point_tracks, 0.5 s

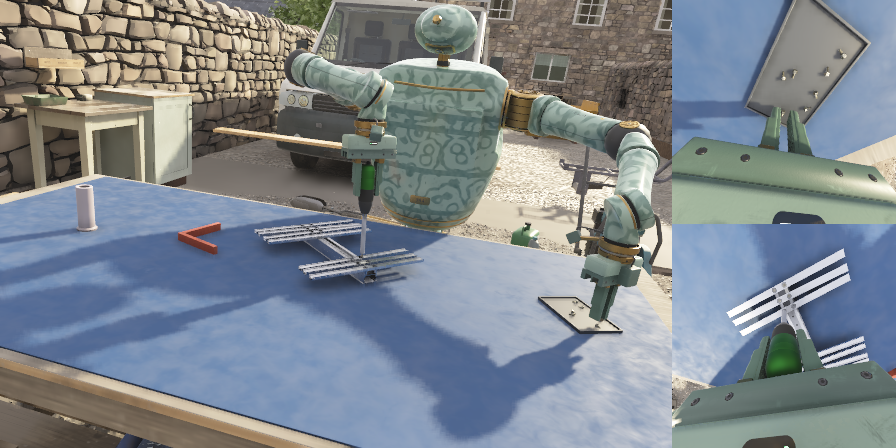R 67 -75 1099, -5 96 26, -95 4 -31, 34. L 523 176 981, -9 95 31, 89 -6 46, 11. Base. Camera 457, 9 -95 -31
0: (368.7, 134.7, 1.067)
1: (376.6, 188.9, 1.108)
2: (353.8, 189.4, 1.091)
10: (614.6, 255.8, 0.944)
11: (603.3, 310.5, 0.989)
12: (593.1, 312.8, 0.974)
base: (0.000, 0.000, 0.000)

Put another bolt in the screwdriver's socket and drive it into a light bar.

0: (368.7, 134.1, 1.067)
1: (374.6, 188.5, 1.106)
2: (356.0, 188.8, 1.092)
10: (614.0, 258.1, 0.946)
11: (602.9, 312.8, 0.990)
12: (592.8, 315.1, 0.976)
